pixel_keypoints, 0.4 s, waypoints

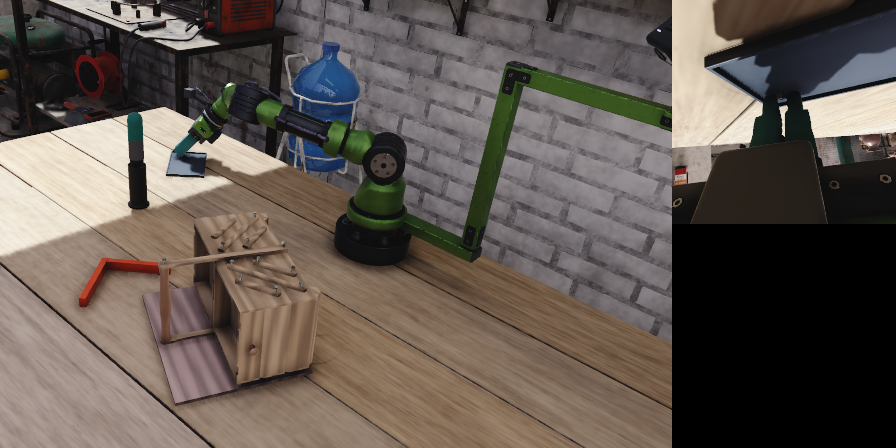R -421 -203 1667, -73 58 35, -4 48 -87, 8. Camera 708, 12 -87 -49

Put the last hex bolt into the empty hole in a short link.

R374347501347386499344391503
